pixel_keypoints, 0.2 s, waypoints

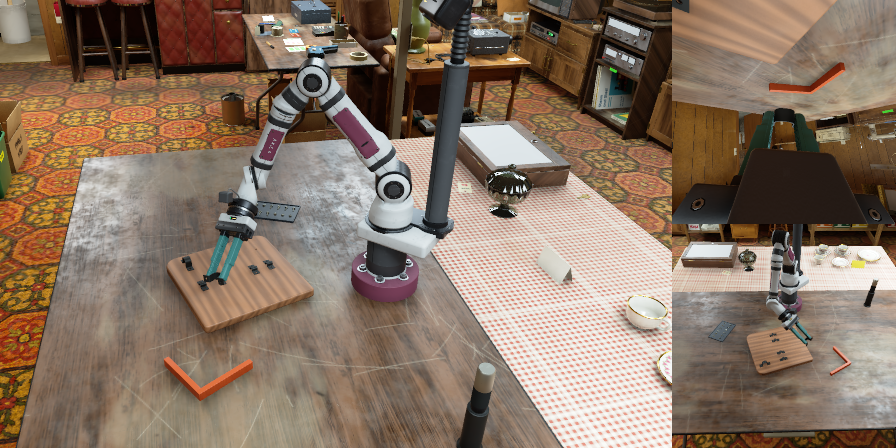R -261 110 1329, -29 90 -34, 88 11 -46, 24. Camera 932, 3 -85 -52

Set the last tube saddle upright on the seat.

R396496497383574494396572498
